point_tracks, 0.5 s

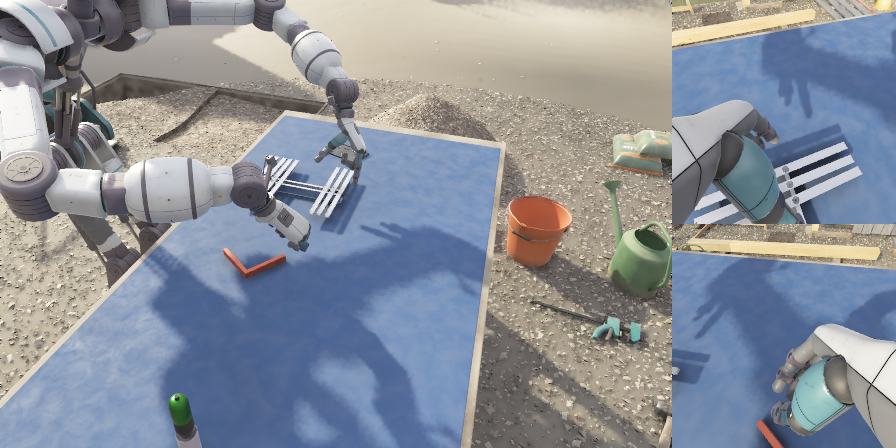R -125 33 1367, -15 35 92, 85 53 -6, 12, tips 21 42 153, 34 74 154, 9 74 155. L 4 -178 1683, -50 83 25, -85 -53 6, 86, tips 21 14 152, 22 -130 153, 8 -55 93. Base. Camera 968, 2 -81 -59
0: (291.2, 219.5, 1.256)
1: (282.9, 232.3, 1.368)
2: (293.0, 238.7, 1.366)
3: (0.021, 0.042, 0.153)
4: (0.034, 0.074, 0.154)
5: (0.009, 0.074, 0.155)
10: (355.0, 136.7, 1.652)
11: (322.8, 160.2, 1.686)
12: (350.0, 177.0, 1.680)
13: (0.021, 0.014, 0.152)
14: (0.022, -0.130, 0.153)
15: (0.008, -0.055, 0.093)
base: (0.000, 0.000, 0.000)

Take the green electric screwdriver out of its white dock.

0: (285.3, 194.4, 1.164)
1: (274.7, 213.2, 1.272)
2: (286.0, 220.1, 1.270)
3: (0.021, 0.041, 0.154)
4: (0.034, 0.075, 0.155)
10: (355.1, 136.7, 1.653)
11: (322.8, 160.2, 1.686)
12: (350.1, 176.9, 1.680)
13: (0.022, 0.013, 0.152)
